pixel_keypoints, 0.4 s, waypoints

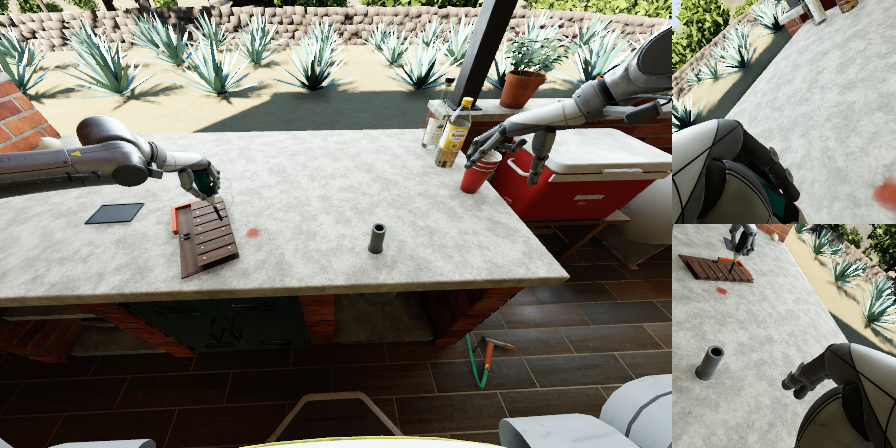R 357 -115 486, 0 70 72, -79 -44 42, 104, tips 9 -10 133, 26 112 135, 7 112 136, -11 43 71. L -365 -91 641, 0 64 77, -50 66 -56, 22, tips 16 -32 133, 25 -65 135, 6 -75 136, -11 -65 131. Base. Camera 550, 0 -69 -72

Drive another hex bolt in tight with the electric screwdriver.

R697333500693434503634407497t500500501i500500500m500500500r500500499 L352399507370458512377449499t499475491i499505499m500516494r500505498 B500500500
